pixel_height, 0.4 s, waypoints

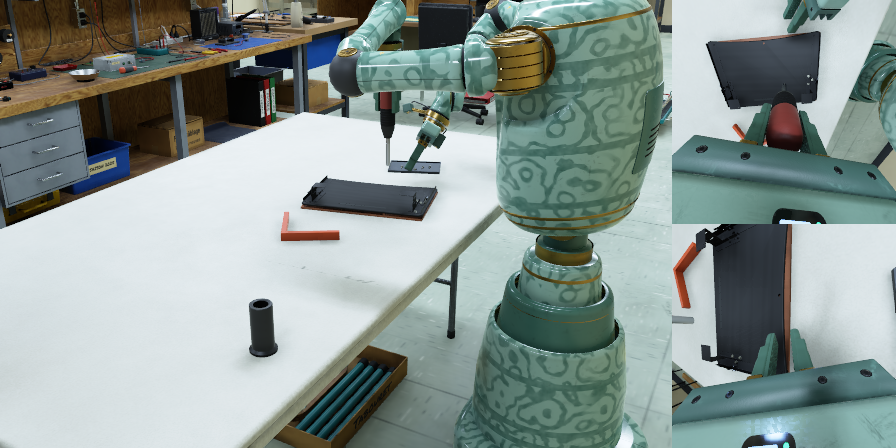R 185 585 1800, -51 81 -28, 8 36 93, 20. L 116 397 1684, 1 100 -1, 81 -1 -59, 36. Base. Camera 648, -1 38 92, 100 2 0

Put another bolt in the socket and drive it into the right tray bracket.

R406163054485549468500 L364097265500500501490 B500500500
